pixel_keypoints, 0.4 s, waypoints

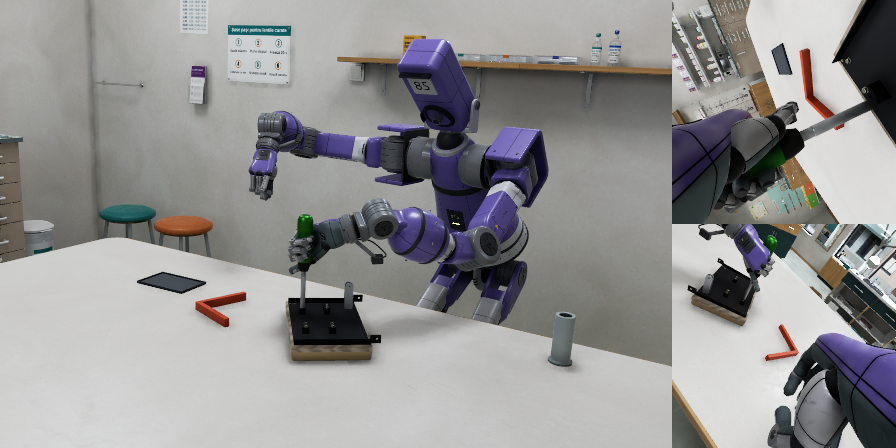R -189 -63 1805, -4 97 22, -17 21 -96, 6, tips 18 32 106, 18 62 108, 7 43 74, -10 40 66. L -105 81 1406, -68 46 -58, 68 10 -73, 0, tips 65 -95 79, 21 -31 72, 5 -28 60, -10 -25 53. Base. Camera 1324, 4 -97 -23

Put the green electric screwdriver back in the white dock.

R431398499431462498429464502t500500500i500500499m500500499r500500500 L486515502455558498448556497t500500501i500500495m500497499r499496497 B500500500
